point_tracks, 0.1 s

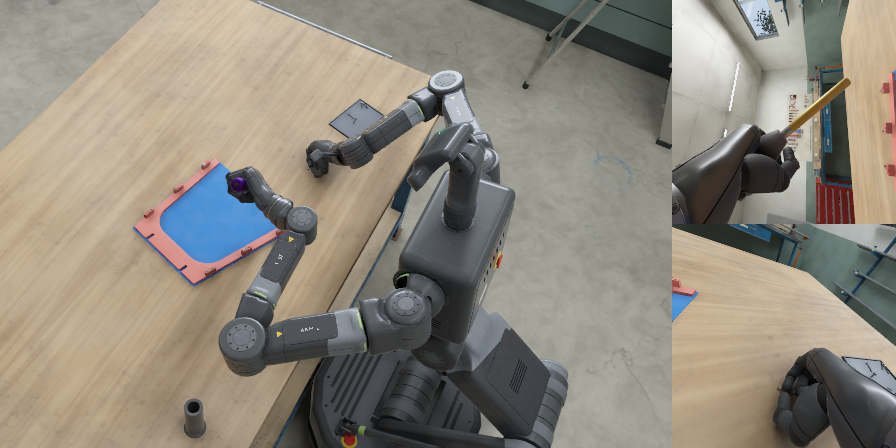R -68 -150 2137, -35 60 72, -38 -79 48, 0, tips 18 37 104, 19 57 106, 7 44 74, -10 40 66, -21 39 59. L -263 -83 1748, -96 7 26, 4 99 -12, 0, tips 35 -61 104, 20 -35 71, 5 -34 71, -9 -30 68, -21 -29 66. Base. Camera 1631, 12 -58 -80
0: (325.2, 140.6, 2.051)
1: (311.9, 172.4, 2.132)
2: (309.3, 166.9, 2.142)
3: (0.018, 0.037, 0.104)
4: (0.019, 0.057, 0.106)
5: (0.007, 0.044, 0.074)
6: (-0.010, 0.040, 0.066)
7: (-0.021, 0.039, 0.059)
10: (269.6, 182.1, 1.717)
11: (220.5, 190.9, 1.747)
12: (220.2, 182.3, 1.749)
13: (0.035, -0.061, 0.104)
14: (0.020, -0.035, 0.071)
15: (0.005, -0.034, 0.071)
16: (-0.009, -0.030, 0.068)
17: (-0.021, -0.029, 0.066)
base: (0.000, 0.000, 0.000)

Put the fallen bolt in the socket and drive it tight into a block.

0: (325.0, 142.3, 2.057)
1: (312.0, 174.0, 2.139)
2: (309.4, 168.6, 2.148)
3: (0.019, 0.046, 0.101)
4: (0.020, 0.049, 0.103)
5: (0.007, 0.044, 0.071)
6: (-0.010, 0.040, 0.063)
7: (-0.021, 0.039, 0.057)
10: (269.3, 181.6, 1.717)
11: (220.3, 190.6, 1.747)
12: (220.0, 182.0, 1.750)
13: (0.034, -0.064, 0.103)
14: (0.020, -0.044, 0.057)
15: (0.005, -0.042, 0.055)
16: (-0.010, -0.040, 0.050)
17: (-0.021, -0.039, 0.047)
